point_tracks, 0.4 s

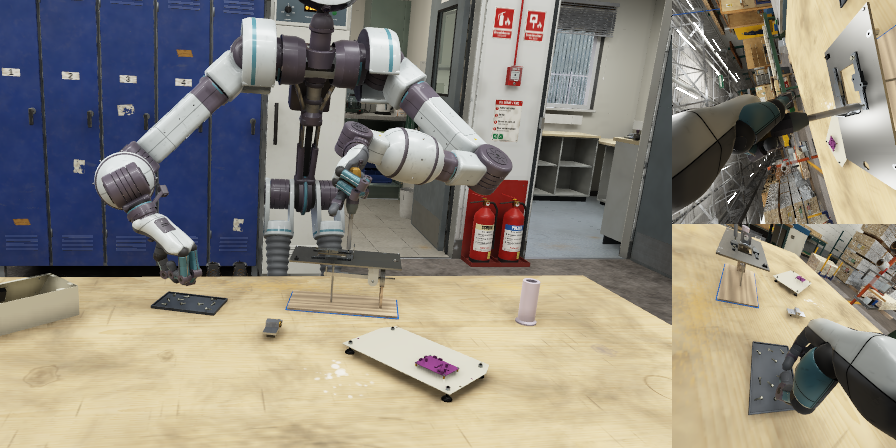R -357 138 1370, 0 94 34, 83 19 -52, 0, tips 24 46 133, 27 71 135, 8 54 93. L 88 -55 1364, 59 60 -54, 70 -7 71, 0, tips 85 -118 98, 31 -43 89, 7 -45 70. Base. Camera 532, 6 -97 -24
0: (173.3, 234.3, 1.329)
1: (175.2, 282.4, 1.375)
2: (181.3, 284.5, 1.365)
3: (0.024, 0.046, 0.133)
4: (0.027, 0.071, 0.135)
5: (0.008, 0.054, 0.093)
10: (341.9, 169.4, 1.428)
11: (376.5, 198.5, 1.371)
12: (370.7, 198.8, 1.357)
13: (0.085, -0.118, 0.098)
14: (0.031, -0.043, 0.089)
15: (0.007, -0.045, 0.070)
base: (0.000, 0.000, 0.000)

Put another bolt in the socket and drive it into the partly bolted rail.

0: (173.4, 234.1, 1.329)
1: (175.3, 282.2, 1.375)
2: (181.4, 284.3, 1.365)
10: (341.7, 170.5, 1.428)
11: (376.2, 199.8, 1.371)
12: (370.4, 200.2, 1.357)
13: (0.083, -0.118, 0.098)
14: (0.032, -0.045, 0.084)
15: (0.007, -0.049, 0.068)
